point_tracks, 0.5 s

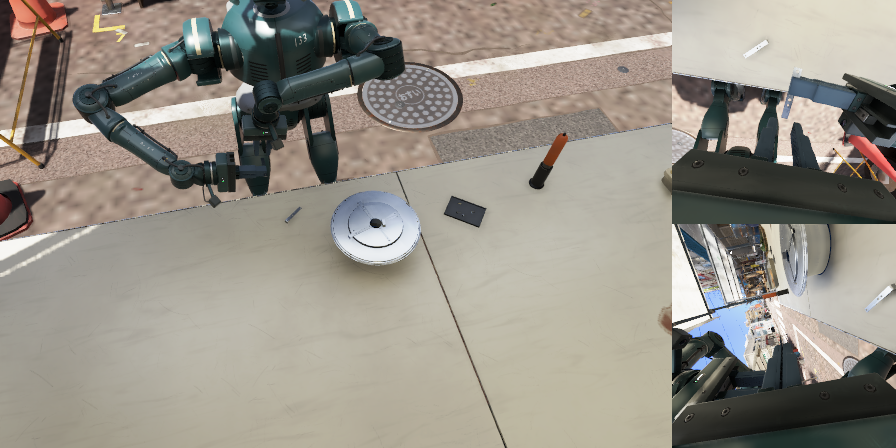R -203 -145 1246, 96 -8 27, -17 59 79, 1. L -203 -203 1256, -20 47 86, -96 8 -26, 21. Base. Camera 1914, 0 -56 -83
0: (215.9, 172.3, 1.214)
1: (261.2, 167.6, 1.238)
2: (260.9, 172.7, 1.254)
10: (264.1, 120.8, 1.152)
11: (253.9, 149.8, 1.250)
12: (268.7, 149.3, 1.261)
base: (0.000, 0.000, 0.000)

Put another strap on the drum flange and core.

0: (215.8, 172.4, 1.214)
1: (261.1, 167.8, 1.238)
2: (260.8, 172.7, 1.254)
10: (264.2, 124.0, 1.159)
11: (254.9, 152.6, 1.257)
12: (268.0, 152.1, 1.267)
